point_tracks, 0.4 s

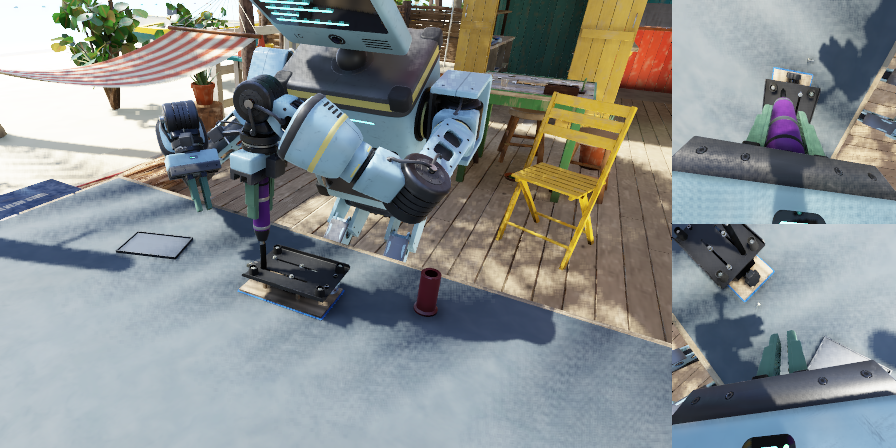R -300 -42 1002, 25 97 -1, -85 22 -47, 11. L -145 -31 844, -8 87 49, 47 -40 78, 33. Base. Camera 566, 4 -88 -47
0: (189.5, 153.4, 1.004)
1: (209.4, 203.1, 1.010)
2: (195.9, 205.7, 0.995)
10: (259.0, 147.2, 0.786)
11: (267.5, 201.9, 0.865)
12: (250.6, 212.2, 0.824)
base: (0.000, 0.000, 0.000)

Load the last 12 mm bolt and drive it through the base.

0: (189.3, 153.6, 1.004)
1: (209.2, 203.3, 1.009)
2: (195.7, 206.0, 0.995)
10: (258.5, 150.0, 0.787)
11: (262.1, 207.4, 0.854)
12: (255.6, 211.4, 0.838)
